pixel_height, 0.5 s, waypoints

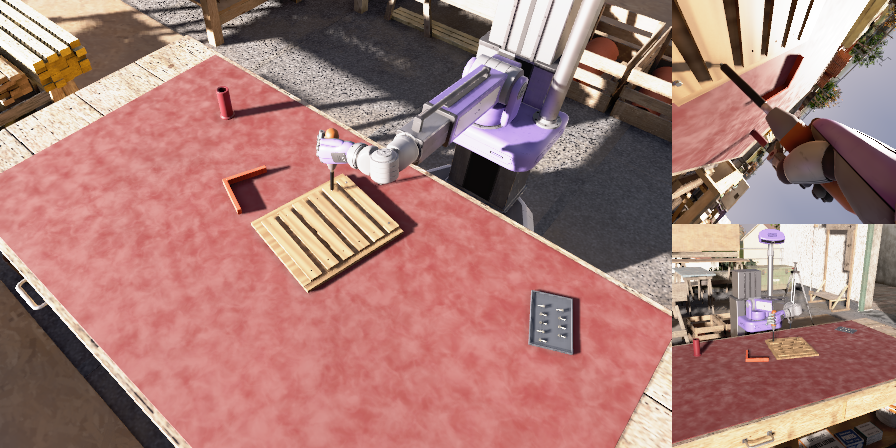R -27 927 1059, -18 10 98, -95 23 -20, 0, tips 36 65 102, 19 31 74, 6 29 74, -9 26 69, -20 27 70. Base. Camera 1092, 0 77 63, 100 0 0

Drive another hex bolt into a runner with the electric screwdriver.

R327135166500500500500t497507496i501500486m499500498r500503483l503500481 B500500500
